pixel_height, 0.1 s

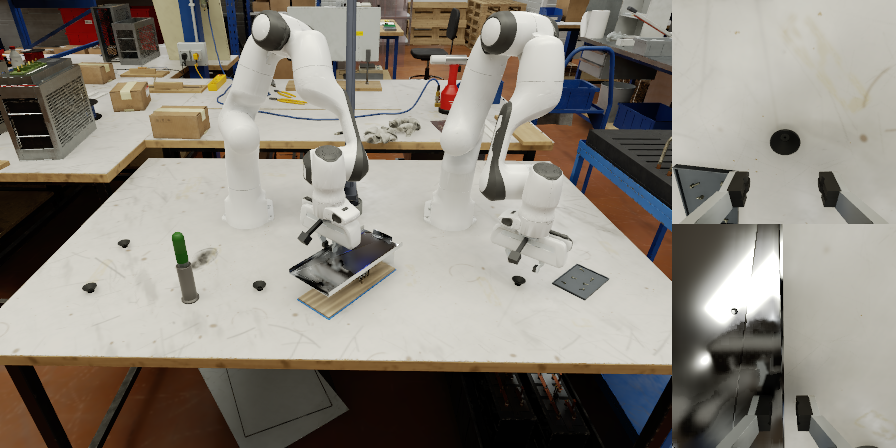R -19 701 1076, 0 100 0, -73 -1 68, 20. L 523 730 1029, 0 100 0, -74 0 67, 58. Camera 805, 0 51 86, 100 0 0

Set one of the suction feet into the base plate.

R328241114500500500530 L523262076
